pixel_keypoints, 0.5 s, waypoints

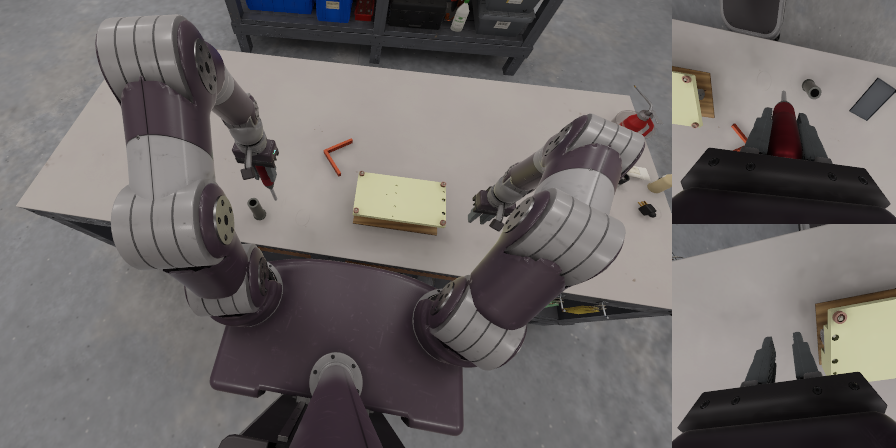R 443 -18 862, -1 41 91, -99 -15 6, 27. L -195 -136 758, 0 41 91, -99 -15 7, 34. Base. Camera 930, 0 -40 -92

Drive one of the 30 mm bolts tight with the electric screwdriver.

R660462501646491501632488501 L418382498422423498437426499 B500356501
